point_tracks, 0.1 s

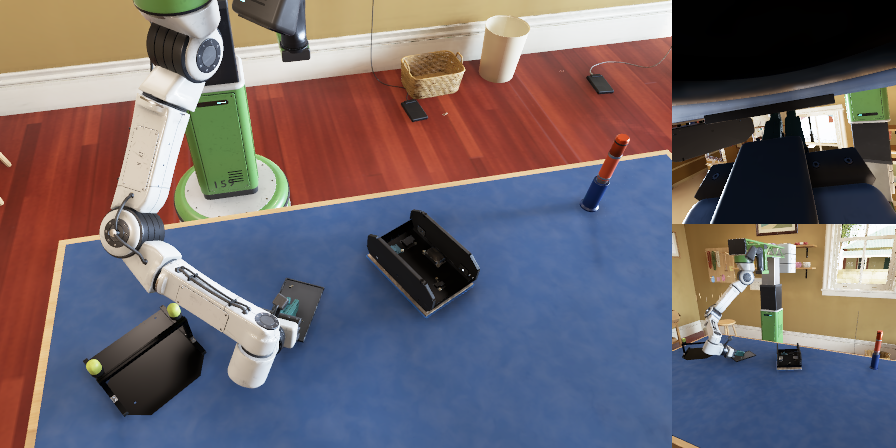R -102 184 1217, 25 -33 91, -96 -21 19, 9. Base. Camera 1819, 0 -66 -75
0: (270.3, 332.5, 1.107)
1: (295.8, 306.7, 1.214)
2: (283.5, 303.5, 1.219)
base: (0.000, 0.000, 0.000)

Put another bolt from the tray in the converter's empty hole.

0: (270.4, 332.8, 1.108)
1: (293.9, 306.5, 1.215)
2: (285.5, 304.3, 1.219)
